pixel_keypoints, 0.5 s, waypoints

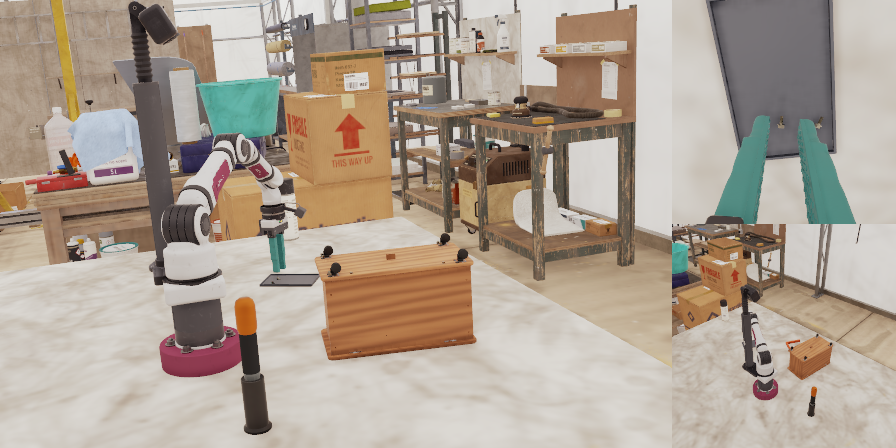R -156 116 2069, 9 97 22, -42 23 -88, 22. Camera 608, -8 -97 -22

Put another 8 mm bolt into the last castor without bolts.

R436504504445563506436572502
